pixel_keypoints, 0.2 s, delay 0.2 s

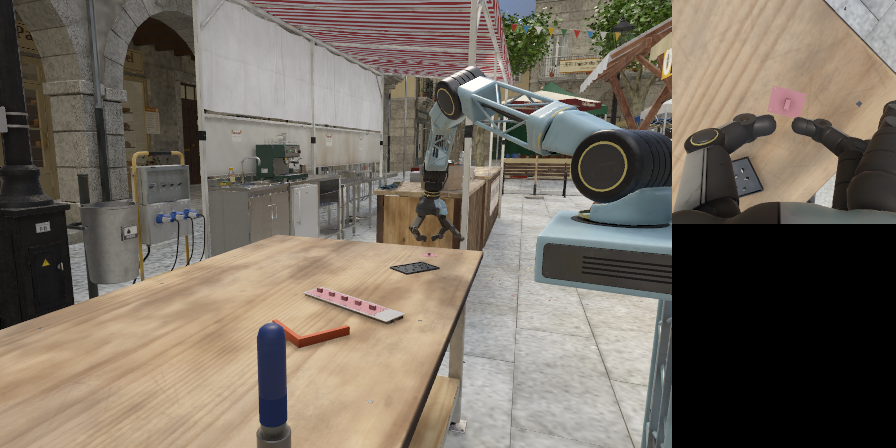R 365 63 1766, 1 94 35, 98 -7 17, 18, tips 0 -22 158, 30 125 157, 0 20 160, -30 122 160. Base. Camera 1177, 0 -99 -16

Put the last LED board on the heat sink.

R593481502586525502598524502t500500500i500500500m500500500r500504497 B500500500
